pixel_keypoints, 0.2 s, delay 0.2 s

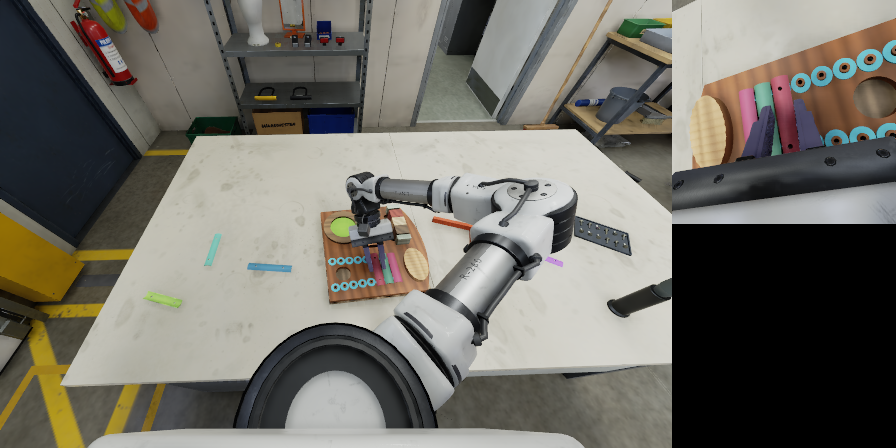R 113 115 689, 22 95 24, -98 21 7, 24. Base. Head 0 52. Camera 658, 0 -62 -79

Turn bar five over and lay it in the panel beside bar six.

R526489456539553456524555460 B500500500 E500500
